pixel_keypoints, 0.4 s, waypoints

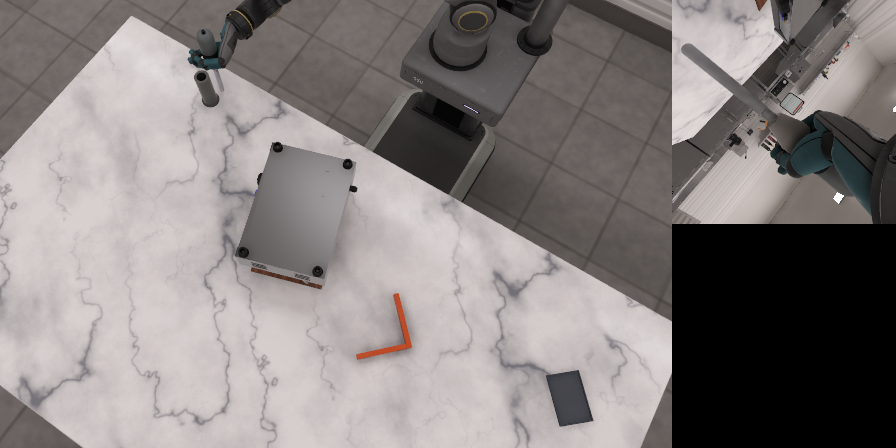R -317 -358 1186, -97 23 1, 21 90 -37, 0, tips 11 39 100, 18 36 101, 3 25 94. Base. Camera 2072, 0 -32 -95

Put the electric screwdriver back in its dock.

R382218536331214545331224545t504511496i496488492m499498499
